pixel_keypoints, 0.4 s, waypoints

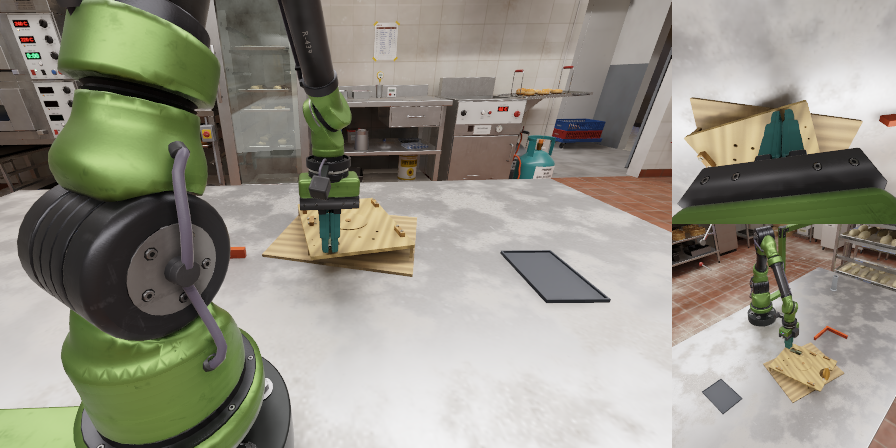R -11 34 549, 1 91 42, -100 4 -6, 5. Camera 314, -1 -90 -43

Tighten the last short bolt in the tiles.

R491430500501528496484527504
